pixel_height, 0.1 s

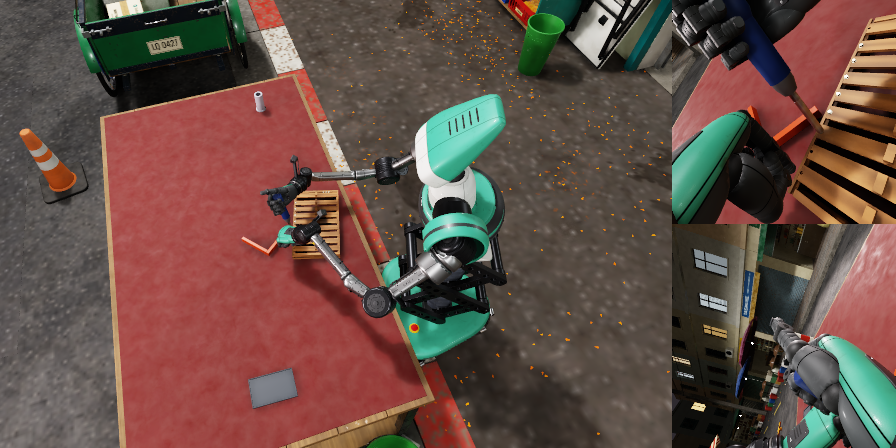R -225 1352 997, 13 -37 -92, -97 15 -19, 0, tips 67 94 80, 22 44 82, 5 38 77, -12 36 71, -29 43 74. L -191 1516 945, 0 100 1, 83 0 -56, 0, tips 21 -44 80, 17 -47 124, 6 -43 74, -9 -40 66, -23 -39 60. Base. Camera 1579, -1 83 56, 100 2 0

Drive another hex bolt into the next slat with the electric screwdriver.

R276204233495500495500t498502500i501500496m500502493r500501495l500500499 L291243063t499500501i500498500m500500500r500500500l500500500 B500500500
